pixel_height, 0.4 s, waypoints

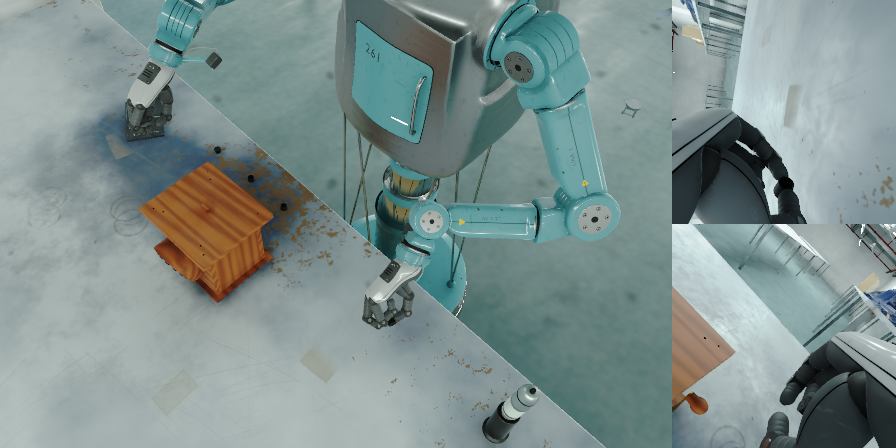R -358 801 821, -11 98 -15, -59 -18 -78, 3, tips 18 34 107, 18 60 108, 6 44 74. L 115 990 488, 21 85 -49, 90 4 44, 4, tips 17 -33 106, 19 -60 108, 6 -45 63. Base. Camera 1042, 1 80 59, 100 -1 0

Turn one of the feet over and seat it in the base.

R153130240500500500499t500500500i500500500m500500500 L328298092552501526496t501496498i500505498m500500500
